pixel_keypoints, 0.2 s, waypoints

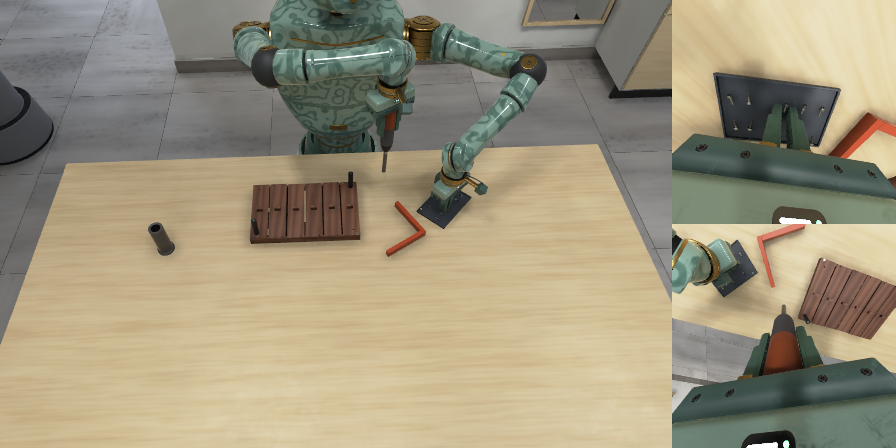R 130 -242 1263, 1 58 81, -85 43 -30, 34. L 320 -54 1470, 1 57 82, -73 57 -39, 9. Base. Camera 1190, -1 -58 -82

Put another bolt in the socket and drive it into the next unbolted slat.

R554298499554353495548358503 L614432500605474502609468499 B500500500
